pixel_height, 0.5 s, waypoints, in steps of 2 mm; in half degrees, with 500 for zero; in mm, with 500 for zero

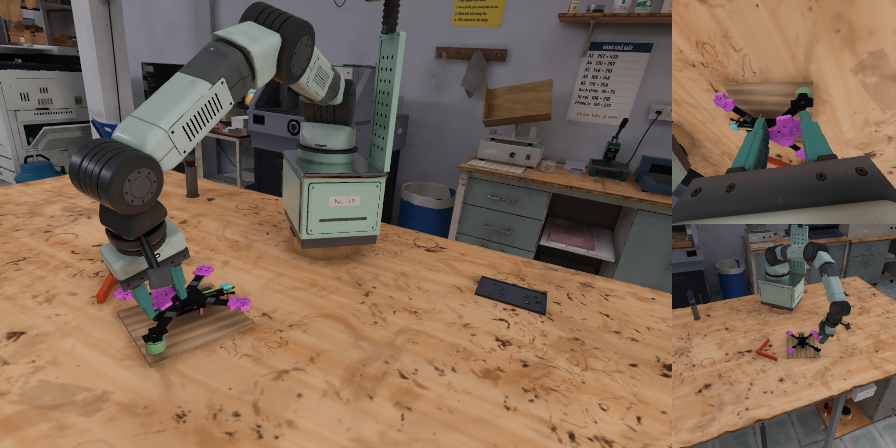R -241 342 513, 0 94 34, -69 25 -68, 41. Camera 1220, 3 37 93, 100 -7 0

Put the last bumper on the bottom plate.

R148310430501508502490
